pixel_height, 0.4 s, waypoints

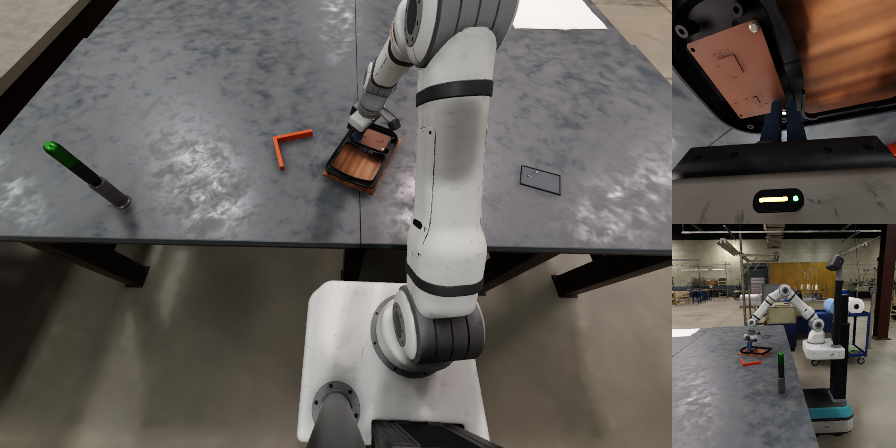R 70 619 649, -16 97 16, -62 3 -78, 6. Base. Camera 658, 0 88 48, 100 0 0

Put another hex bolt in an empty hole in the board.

R357137036500500500494 B500500500
